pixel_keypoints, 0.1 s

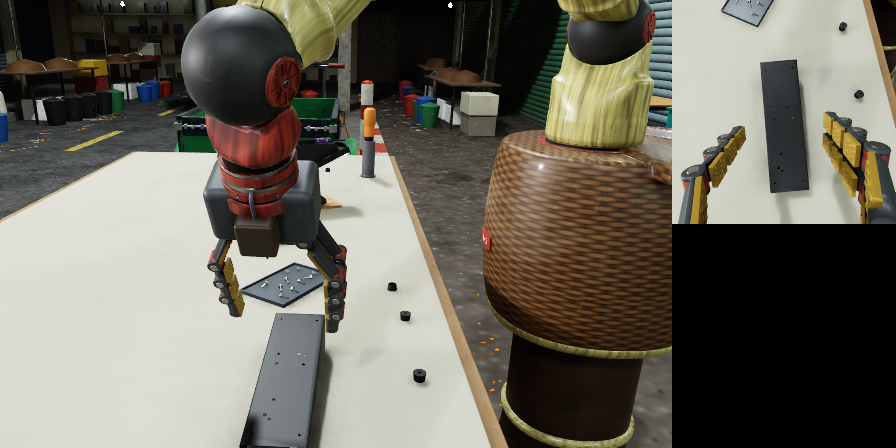R -55 86 585, 4 71 70, 99 4 -10, 92. Base. Camera 400, 1 -95 -31

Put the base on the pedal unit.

R433530493393642491497648499 B500500500
